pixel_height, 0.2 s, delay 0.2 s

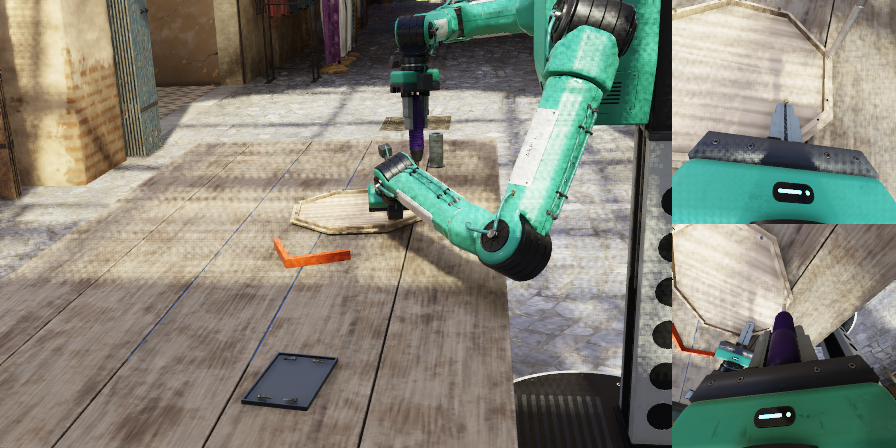R 166 394 1939, 0 99 -12, 81 7 58, 33. L 100 570 1806, 1 64 77, 100 0 -1, 2. Base. Camera 589, -2 31 95, 100 5 0

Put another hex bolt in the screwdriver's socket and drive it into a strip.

R415123197507500500490 L392214019500500500498 B500500500
